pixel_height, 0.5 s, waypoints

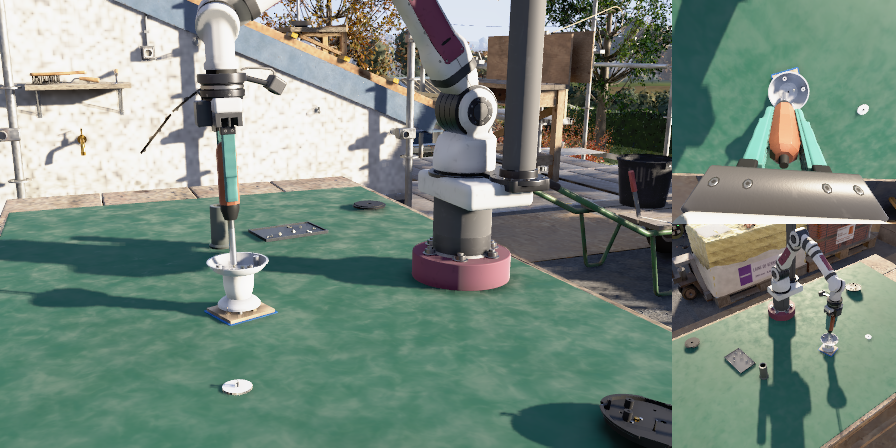R -160 205 1029, 2 100 -1, 32 -2 -95, 29. Camera 391, 0 24 97, 100 1 0

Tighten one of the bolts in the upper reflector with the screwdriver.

R228190187500500500471
